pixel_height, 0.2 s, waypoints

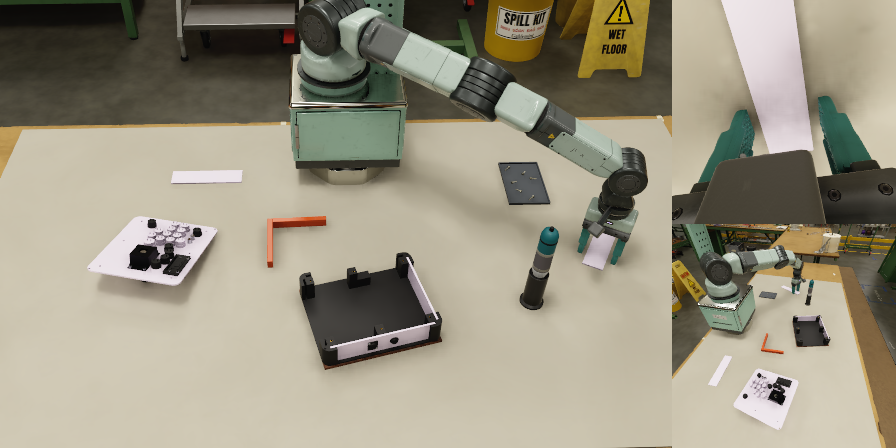R 564 1156 1098, 0 100 0, 88 0 -48, 60. Camera 1168, 0 70 72, 100 0 0

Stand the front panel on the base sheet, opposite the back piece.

R598250012500500500476
